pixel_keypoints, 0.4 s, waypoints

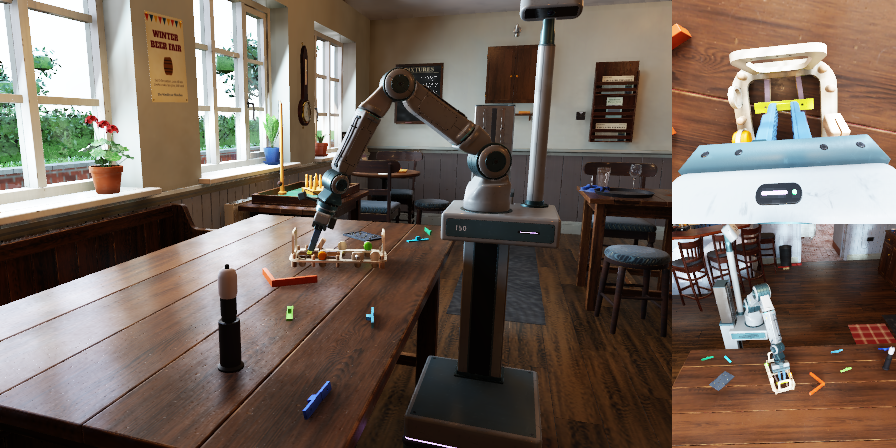R -77 72 1651, -34 92 20, 6 -19 98, 17. Base. Camera 444, 0 -98 -19

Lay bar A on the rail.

R488484501475537504476534498 B500500500
